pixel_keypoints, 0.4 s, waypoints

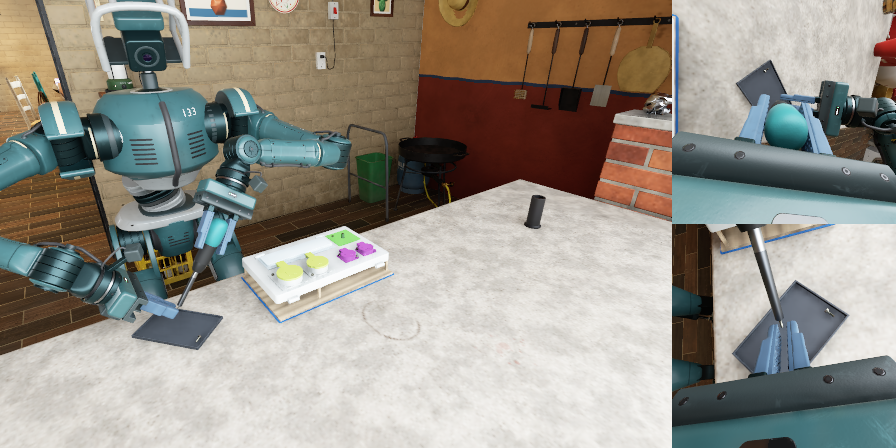R -331 170 764, 58 46 67, 59 34 -73, 9. L -247 43 762, -24 94 -23, -72 -33 -61, 34. Base. Camera 530, -1 -90 -43

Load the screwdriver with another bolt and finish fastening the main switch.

R270597494326622497331636491 L430374522423457556431459530 B500500500
